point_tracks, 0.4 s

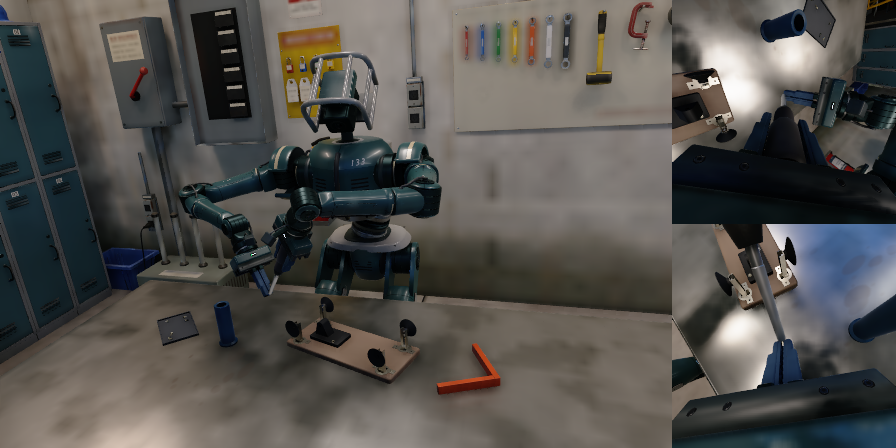R -191 186 1351, 46 87 -19, -77 28 -58, 2. L -135 92 1233, -32 65 69, -47 -74 48, 36. Base. Camera 677, -10 -94 -32
0: (247.5, 252.3, 1.375)
1: (269.3, 289.0, 1.358)
2: (262.6, 291.8, 1.345)
10: (294.0, 228.9, 1.150)
11: (277.1, 250.8, 1.247)
12: (286.3, 267.9, 1.220)
base: (0.000, 0.000, 0.000)

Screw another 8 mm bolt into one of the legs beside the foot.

0: (247.5, 252.2, 1.375)
1: (269.0, 289.0, 1.357)
2: (262.9, 291.6, 1.346)
10: (294.2, 228.3, 1.151)
11: (282.9, 255.7, 1.242)
12: (280.5, 261.4, 1.227)
